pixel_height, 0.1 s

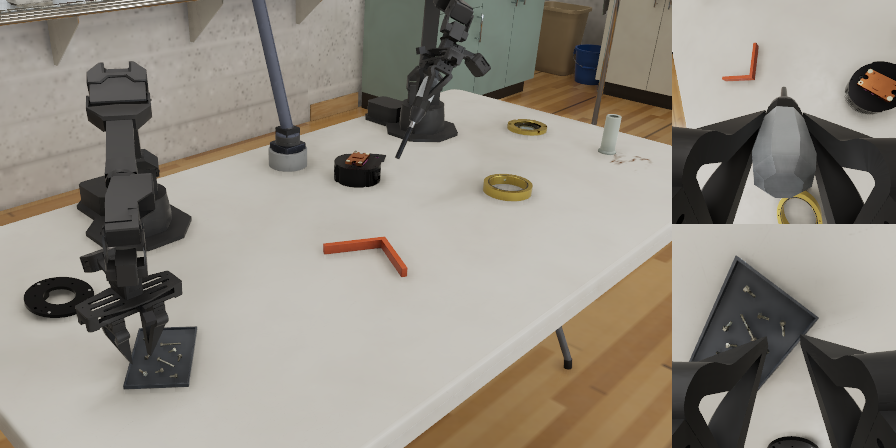R -285 661 875, -1 100 1, -73 0 -69, 30. L 203 458 1536, -38 82 -42, -29 33 90, 33. Camera 703, 1 45 89, 100 -2 0

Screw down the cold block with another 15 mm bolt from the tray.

R137350043500500500498 L423096245500500500496
